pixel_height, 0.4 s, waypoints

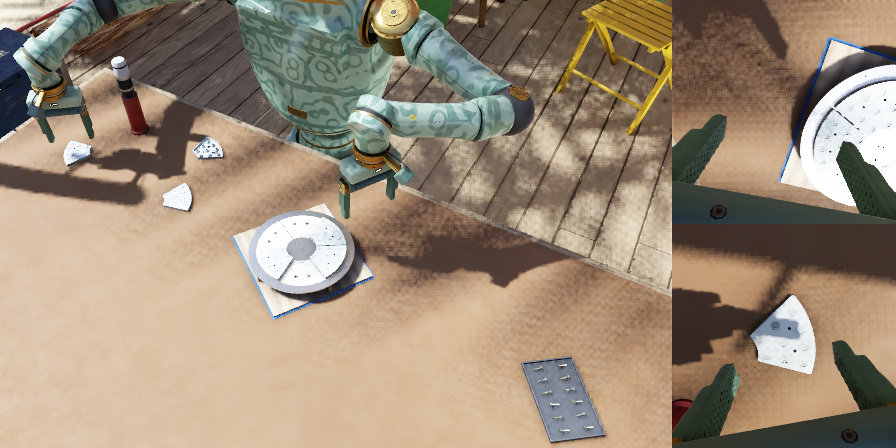R -641 917 1105, 0 100 0, -99 0 -16, 82. L 64 855 819, 0 100 0, -87 0 -50, 96. Base. Camera 976, 0 75 66, 100 0 0

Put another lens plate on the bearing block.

R075148014499498500500 L367201121 B500500500
